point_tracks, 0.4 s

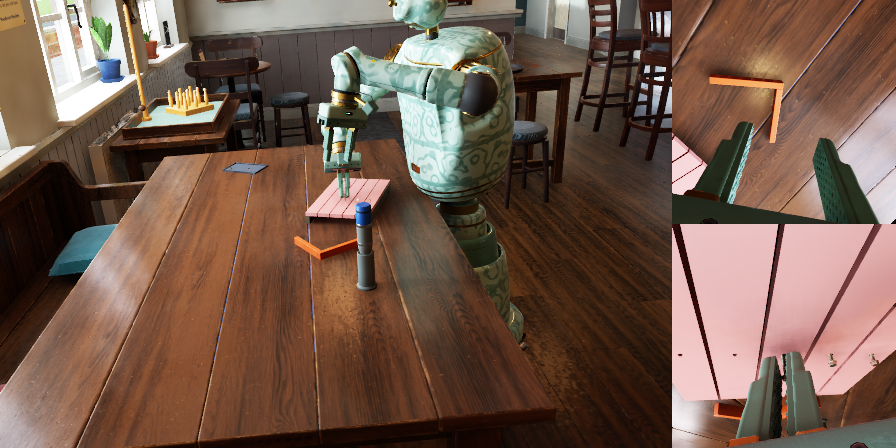R 26 -92 1812, 6 97 -22, 100 -5 5, 6. L 4 -162 1435, -14 94 32, -87 4 -50, 47. Base. Camera 683, -6 -92 -39
0: (341.0, 154.7, 1.838)
1: (339.3, 192.7, 1.811)
2: (347.9, 192.2, 1.812)
10: (343.9, 104.9, 1.396)
11: (324.4, 154.9, 1.418)
12: (348.6, 155.3, 1.451)
base: (0.000, 0.000, 0.000)

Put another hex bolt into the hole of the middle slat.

0: (341.3, 155.2, 1.838)
1: (340.6, 193.3, 1.813)
2: (347.2, 192.9, 1.814)
10: (343.8, 104.9, 1.396)
11: (324.3, 154.9, 1.418)
12: (348.5, 155.3, 1.451)
